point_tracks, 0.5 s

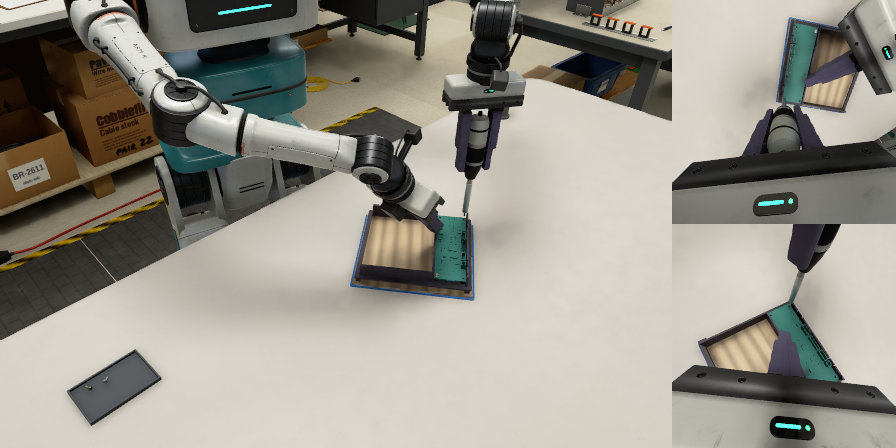R 187 2 1086, 51 39 77, 66 40 -64, 0. L 253 -114 1061, 1 80 60, -99 9 -11, 37. Base. Camera 718, -1 -79 -61
0: (408.0, 197.1, 0.993)
1: (429.8, 222.1, 1.092)
2: (437.9, 226.3, 1.079)
10: (480.8, 101.3, 0.989)
11: (456.9, 162.7, 1.058)
12: (486.5, 160.2, 1.064)
base: (0.000, 0.000, 0.000)

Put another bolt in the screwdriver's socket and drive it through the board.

0: (407.4, 199.5, 0.998)
1: (428.8, 224.2, 1.096)
2: (437.0, 228.5, 1.083)
10: (481.2, 101.9, 0.990)
11: (461.5, 162.8, 1.059)
12: (482.5, 161.0, 1.064)
